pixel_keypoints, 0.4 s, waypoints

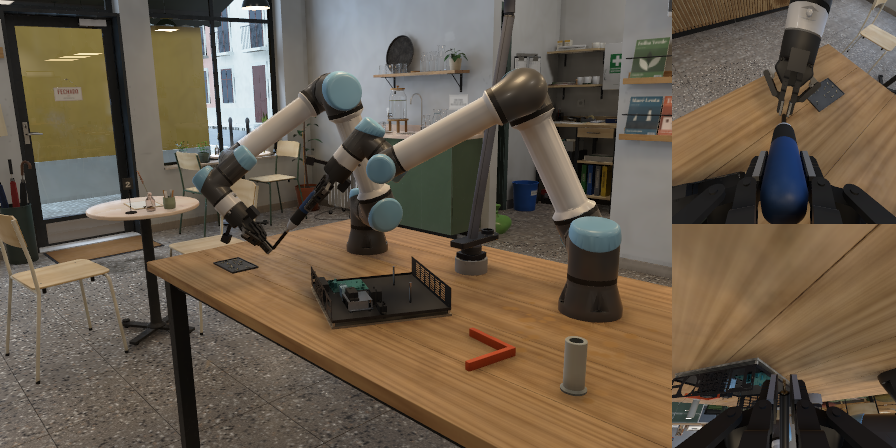R -215 66 1783, 67 74 4, 19 -22 96, 12. L -71 -66 1726, -62 73 29, 1 -36 93, 32. Camera 567, -3 -97 -22

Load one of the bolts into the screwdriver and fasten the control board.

R399480504422528506427523505 L506408491483454482482458500
